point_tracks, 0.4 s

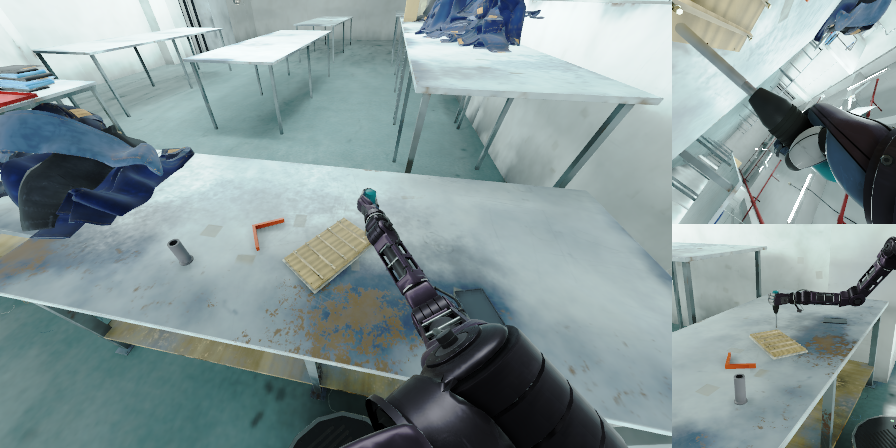R 133 -91 808, 51 -57 64, -86 -30 41, 0, tips 14 38 101, 17 43 103, 4 39 101, -10 40 101, -23 52 92. Base. Head -34 44. Camera 693, 0 -71 -70
0: (357.8, 216.1, 0.730)
1: (375.7, 197.9, 0.803)
2: (370.4, 196.4, 0.812)
3: (0.014, 0.038, 0.101)
4: (0.017, 0.043, 0.103)
5: (0.004, 0.039, 0.101)
6: (-0.010, 0.040, 0.101)
7: (-0.023, 0.052, 0.092)
base: (0.000, 0.000, 0.000)
head: (-0.594, 0.776)

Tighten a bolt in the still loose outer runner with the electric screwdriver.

0: (357.3, 215.1, 0.729)
1: (375.3, 197.1, 0.803)
2: (370.0, 195.6, 0.811)
3: (0.019, 0.058, 0.091)
4: (0.016, 0.023, 0.090)
7: (-0.023, 0.051, 0.091)
